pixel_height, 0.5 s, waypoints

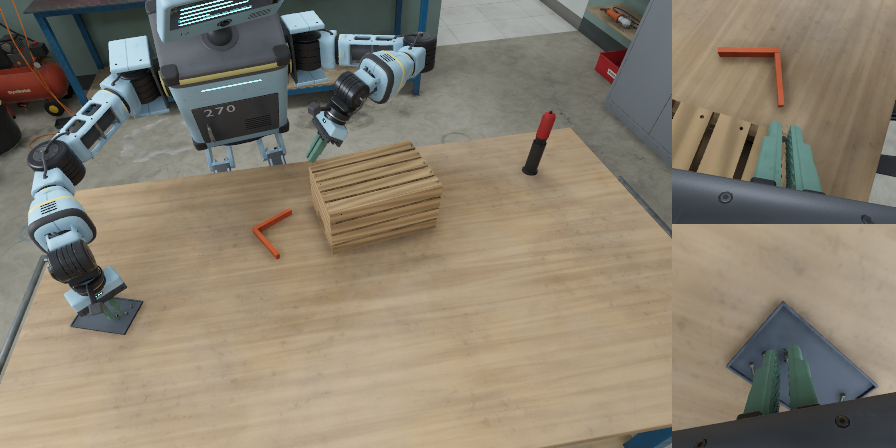R -581 894 567, 0 100 1, -71 1 -70, 10. L -99 738 956, -54 81 -22, -38 0 92, 6. Base. Camera 931, -3 73 69, 100 4 0

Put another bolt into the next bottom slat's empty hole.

R114312035500500500501 L311156189500500500494 B500500500
